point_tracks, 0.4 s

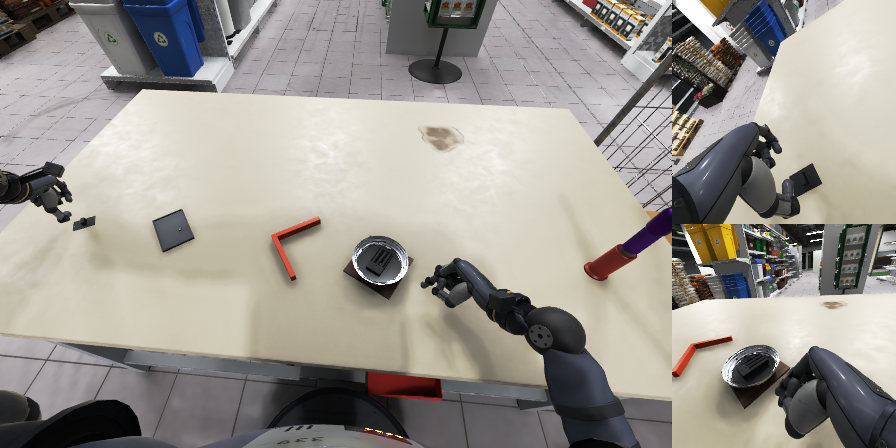R 190 128 592, -67 32 67, 13 -84 53, 0, tips 21 44 80, 17 47 124, 6 43 74, -10 40 66, -22 39 59. L -681 -37 725, 0 61 80, 45 71 -54, 25, tips 16 -19 107, 17 -74 108, 6 -44 74, -9 -40 66, -21 -40 59. Base. Camera 1359, 0 -60 -80
0: (484.3, 272.1, 0.511)
1: (426.0, 288.4, 0.587)
2: (425.6, 279.3, 0.597)
3: (0.021, 0.044, 0.080)
4: (0.017, 0.047, 0.124)
5: (0.006, 0.043, 0.074)
6: (-0.010, 0.040, 0.066)
7: (-0.022, 0.039, 0.059)
10: (29.4, 173.7, 0.630)
11: (69.3, 214.6, 0.713)
12: (70.3, 202.6, 0.737)
13: (0.016, -0.019, 0.107)
14: (0.017, -0.074, 0.108)
15: (0.006, -0.044, 0.074)
16: (-0.009, -0.040, 0.066)
17: (-0.021, -0.040, 0.059)
base: (0.000, 0.000, 0.000)

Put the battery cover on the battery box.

0: (484.4, 272.2, 0.511)
1: (426.0, 288.4, 0.587)
2: (425.7, 279.4, 0.597)
4: (0.017, 0.048, 0.125)
10: (40.2, 185.4, 0.643)
11: (78.1, 223.3, 0.729)
12: (79.2, 212.2, 0.751)
13: (0.016, -0.022, 0.106)
14: (0.017, -0.070, 0.107)
15: (0.006, -0.044, 0.070)
16: (-0.010, -0.040, 0.062)
17: (-0.021, -0.040, 0.056)
